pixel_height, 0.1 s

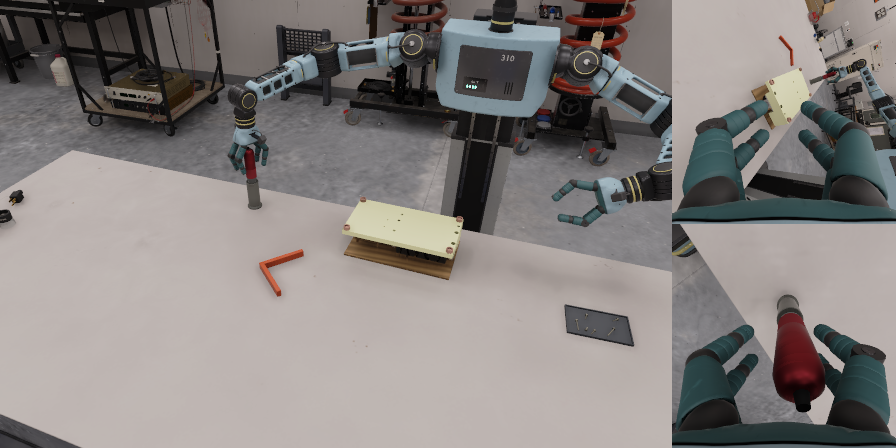R -275 780 1397, 0 100 0, -71 0 -70, 61, tips 19 -39 131, 19 39 131, -19 39 131, -19 -39 131. L 534 667 984, -89 42 16, -27 -79 55, 33, tips 18 25 131, 19 -25 131, -19 -25 131, -19 25 131. Base. Camera 929, 0 59 81, 100 0 0

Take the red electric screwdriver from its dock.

R249163149500500500501t500500500i500500500m500500500r500500500 L560206261500500500499t500500500i500499500m500500500r500500500 B500500500
